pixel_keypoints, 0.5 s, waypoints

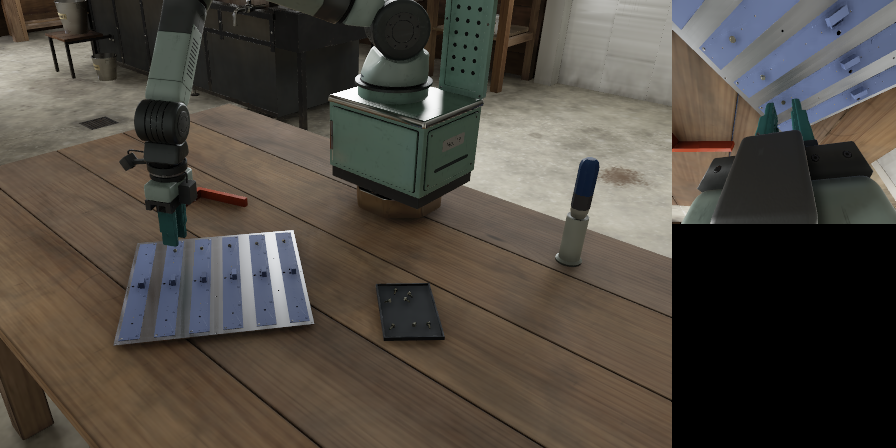R -304 21 1120, -4 87 49, -23 47 -85, 23. Camera 609, 0 -88 -48

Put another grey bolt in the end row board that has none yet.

R463457435436526436432542438
